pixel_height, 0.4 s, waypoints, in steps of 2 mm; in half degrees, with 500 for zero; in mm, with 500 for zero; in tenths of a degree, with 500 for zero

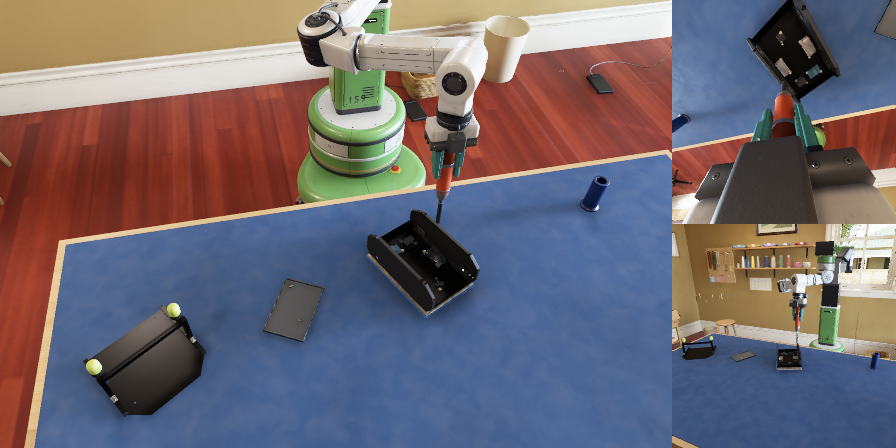R 230 783 835, 3 100 -6, -99 2 -13, 30. Base. Camera 1819, 0 75 66, 100 0 0

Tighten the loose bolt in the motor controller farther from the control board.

R432192487500504500470 B500500500
